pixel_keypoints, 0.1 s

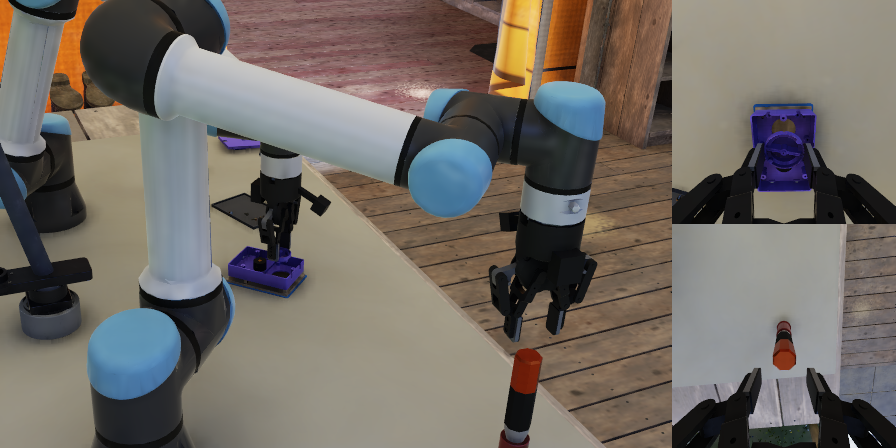R 246 119 1093, -4 89 46, 94 -12 31, 50. L -107 37 1663, -5 89 45, -39 40 -83, 43. Camera 876, 4 -89 -45

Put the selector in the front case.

R710518500671652500721639500 L443442501436538503448520498
